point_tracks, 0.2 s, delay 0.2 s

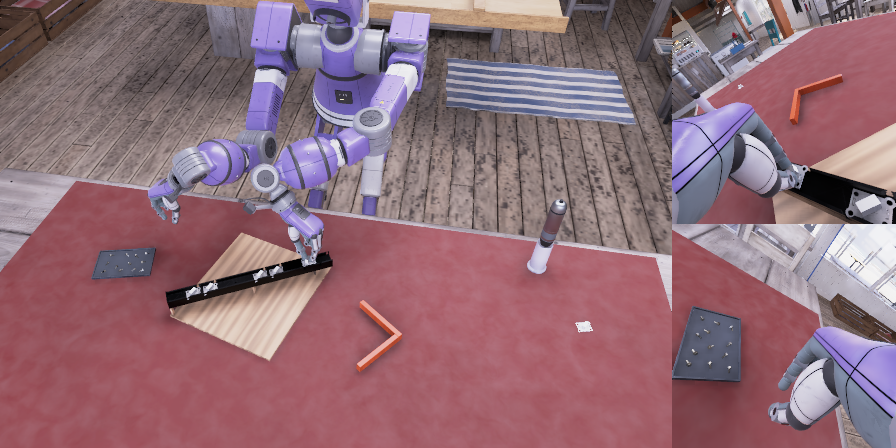R -436 -17 1433, 0 72 70, -90 -30 31, 9, tips 15 30 124, 15 63 125, 6 44 74, -10 40 66. L -69 80 1359, 7 83 56, -90 -20 40, 0, tips 16 -38 124, 16 -57 125, 7 -44 64, -10 -42 57. Base. Camera 1082, -1 -72 -70
0: (157.7, 181.0, 1.349)
1: (172.6, 218.0, 1.428)
2: (163.7, 214.7, 1.437)
3: (0.015, 0.030, 0.124)
4: (0.015, 0.063, 0.125)
5: (0.006, 0.044, 0.074)
6: (-0.010, 0.040, 0.066)
10: (302.3, 214.9, 1.292)
11: (303.6, 254.4, 1.363)
12: (310.6, 256.2, 1.355)
13: (0.016, -0.038, 0.124)
14: (0.016, -0.057, 0.125)
15: (0.007, -0.044, 0.064)
16: (-0.010, -0.042, 0.057)
base: (0.000, 0.000, 0.000)

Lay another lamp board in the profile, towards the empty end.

0: (157.8, 181.0, 1.349)
1: (172.7, 218.1, 1.429)
2: (163.8, 214.8, 1.438)
4: (0.015, 0.063, 0.126)
5: (0.006, 0.043, 0.074)
6: (-0.010, 0.040, 0.065)
10: (303.8, 218.9, 1.284)
11: (303.6, 255.1, 1.364)
12: (310.8, 257.4, 1.357)
13: (0.017, -0.045, 0.122)
14: (0.017, -0.050, 0.123)
15: (0.007, -0.044, 0.065)
